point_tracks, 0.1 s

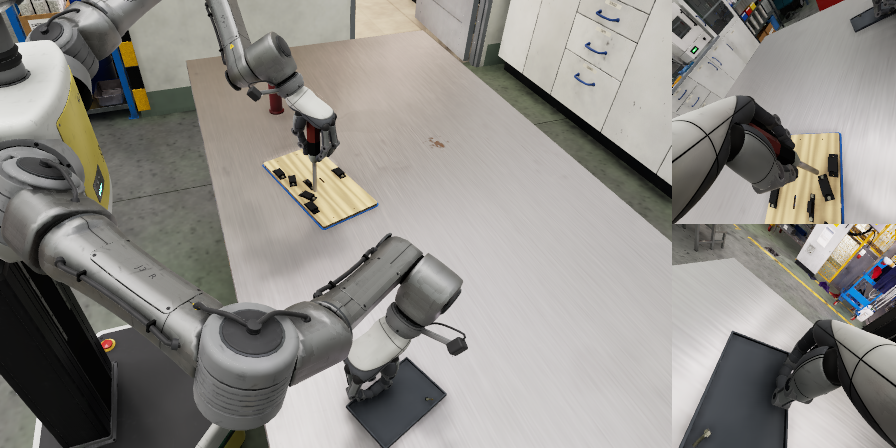R 60 291 851, 2 76 65, -91 28 -30, 0, tips 19 44 122, 20 57 123, 7 48 70, -11 45 62. L -49 -165 1136, -2 71 70, -92 -28 26, 20, tips 15 -30 134, 26 -65 134, 7 -66 135, -11 -47 60. Base. Camera 794, 0 -74 -67
0: (372.0, 351.1, 0.773)
1: (375.0, 389.8, 0.854)
2: (364.6, 394.2, 0.848)
3: (0.019, 0.044, 0.122)
4: (0.020, 0.057, 0.123)
5: (0.007, 0.048, 0.070)
6: (-0.011, 0.045, 0.062)
10: (313.4, 105.4, 1.052)
11: (305.9, 149.1, 1.142)
12: (321.6, 153.3, 1.131)
13: (0.015, -0.030, 0.134)
14: (0.026, -0.065, 0.134)
15: (0.007, -0.066, 0.135)
16: (-0.011, -0.047, 0.060)
base: (0.000, 0.000, 0.000)

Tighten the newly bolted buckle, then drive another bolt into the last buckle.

0: (372.3, 350.3, 0.771)
1: (375.2, 389.1, 0.852)
2: (364.8, 393.6, 0.846)
3: (0.017, 0.049, 0.120)
4: (0.020, 0.054, 0.121)
10: (313.4, 105.1, 1.052)
11: (308.9, 149.7, 1.139)
12: (318.6, 152.3, 1.133)
13: (0.007, -0.061, 0.122)
14: (0.023, -0.052, 0.130)
15: (0.007, -0.054, 0.130)
